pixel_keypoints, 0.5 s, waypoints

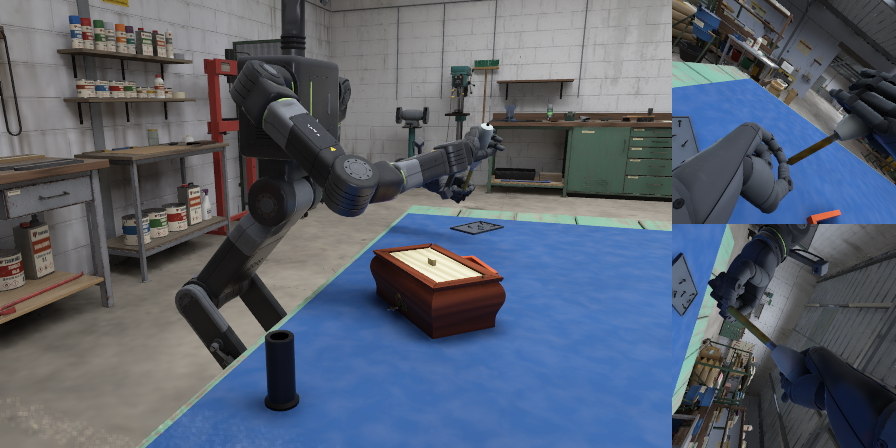R 424 -189 1318, 96 2 29, -24 -51 82, 0, tips 18 65 116, 21 79 126, 4 43 122, -12 60 120, -28 86 110. L 357 -83 1402, 20 52 -83, -98 5 -20, 0, tips 18 -41 105, 19 -54 107, 7 -45 63, -11 -43 56, -22 -42 51. Base. Camera 401, -1 -97 -24

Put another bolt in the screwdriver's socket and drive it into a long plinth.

R620387501662394501658390501t502523484i500496500m501492496r500500500l500500500 L611422495624451495630450495t503486492i504516486m500500500r501500501l501500500 B500500500
